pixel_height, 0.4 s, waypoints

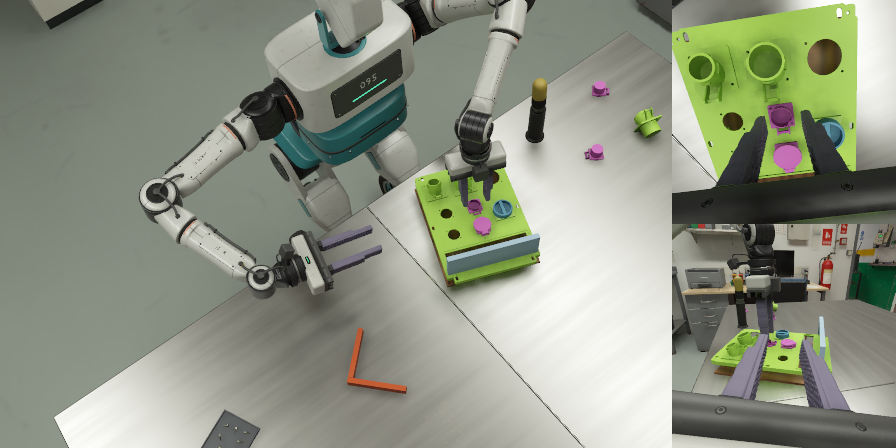R -125 1483 863, 91 11 39, 38 14 -92, 41. L 118 1585 1021, 1 100 -4, 97 0 22, 43. Base. Camera 1663, -12 85 52, 99 14 0

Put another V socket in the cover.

R371240179 L497180099500500500504 B500500500
